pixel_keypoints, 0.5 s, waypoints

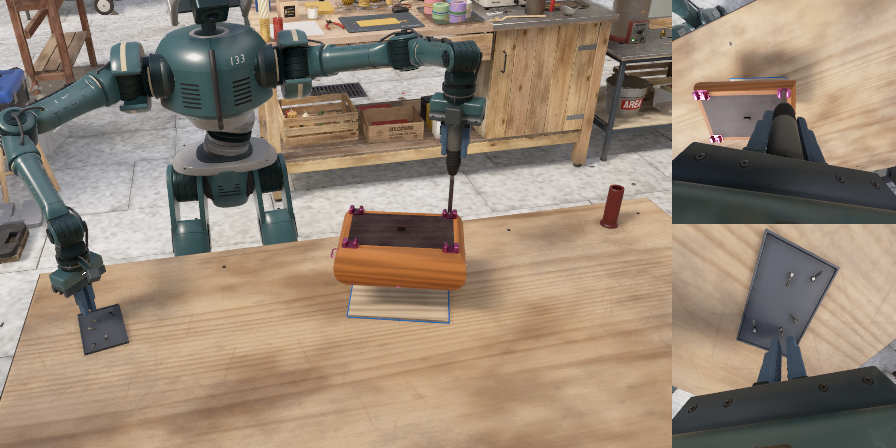R -567 191 1524, 3 85 53, -51 47 -72, 9. L 259 -162 1461, 2 85 52, 93 17 -33, 32. Base. Camera 994, -3 -85 -53

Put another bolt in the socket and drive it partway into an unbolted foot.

R241559500258616502247629498 L620316503621394507612392500 B500500500
